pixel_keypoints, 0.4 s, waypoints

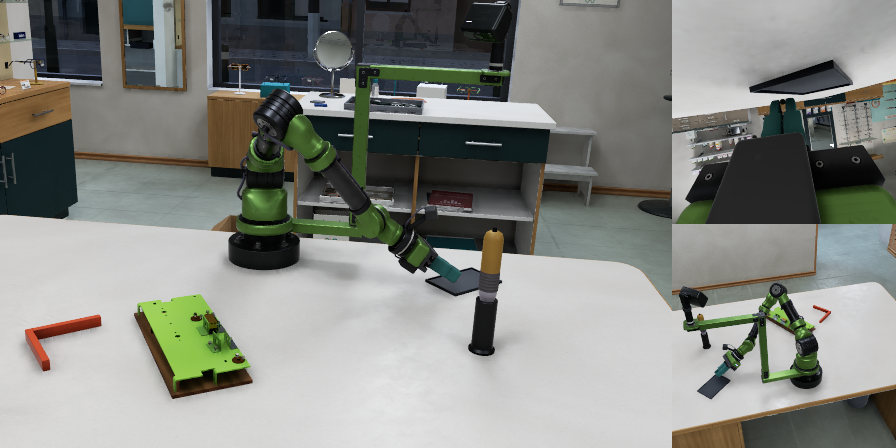R 253 109 1566, 81 53 27, -13 -29 95, 6. Camera 612, 4 -95 -31

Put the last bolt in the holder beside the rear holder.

R547527416579599420577594417
